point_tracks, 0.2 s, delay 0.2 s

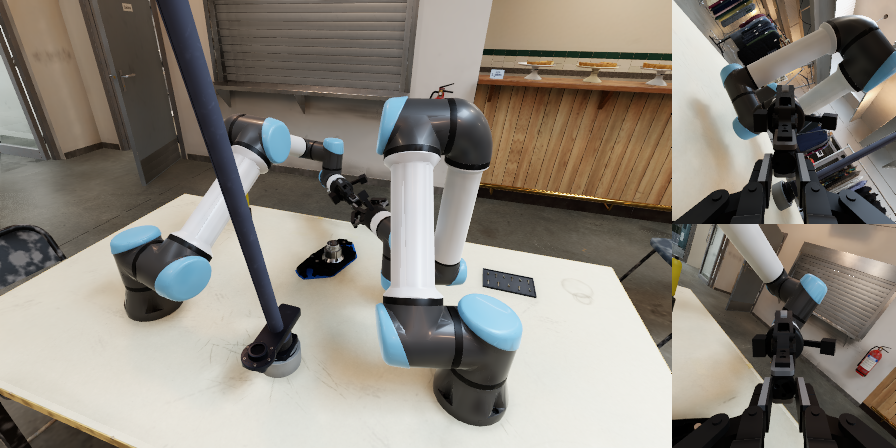R 80 -58 1129, -34 -38 86, 82 -57 7, 21. L 62 -76 1172, 33 39 -86, -46 -73 -51, 21. Camera 682, 1 -88 -48
0: (376.7, 218.5, 1.026)
1: (354.9, 208.2, 1.128)
2: (365.4, 200.9, 1.131)
10: (341.2, 188.7, 1.274)
11: (351.2, 195.1, 1.161)
12: (356.6, 204.6, 1.182)

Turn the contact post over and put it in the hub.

0: (376.6, 218.4, 1.026)
1: (353.0, 209.4, 1.128)
2: (367.1, 199.6, 1.131)
10: (341.3, 188.8, 1.275)
11: (352.7, 197.7, 1.167)
12: (355.3, 202.3, 1.177)
